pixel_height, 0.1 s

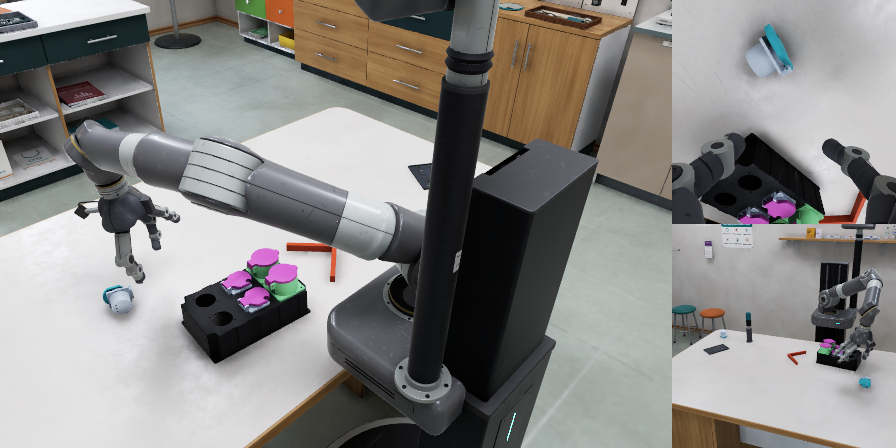R -409 778 985, 18 98 3, 9 -4 100, 82, tips 0 -54 176, 30 124 157, 0 52 178, -30 124 157. Base. Camera 915, 1 57 82, 100 -1 0

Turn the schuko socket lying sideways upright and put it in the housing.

R133258127500538499501t500499500i500500500m500500500 B500500500
